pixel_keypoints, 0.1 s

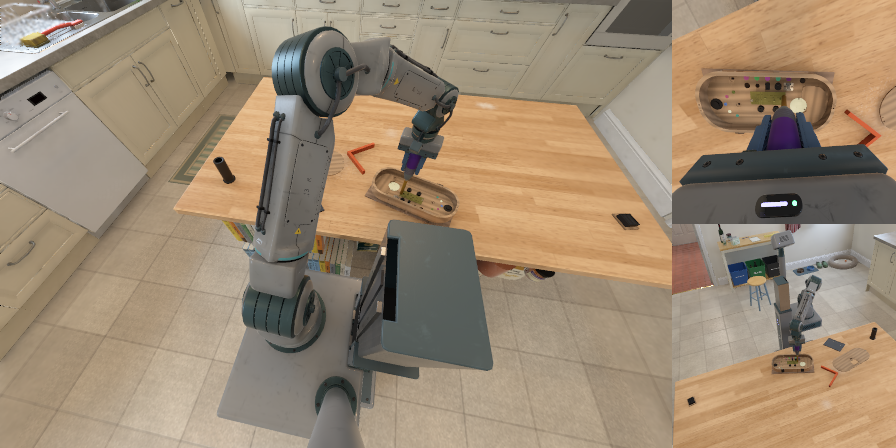R 239 -178 716, 0 53 85, -92 -34 21, 34. Base. Head -80 58. Camera 667, 0 -53 -85

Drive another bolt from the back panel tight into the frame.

R585368505580419505566414503 B500500500 E501500
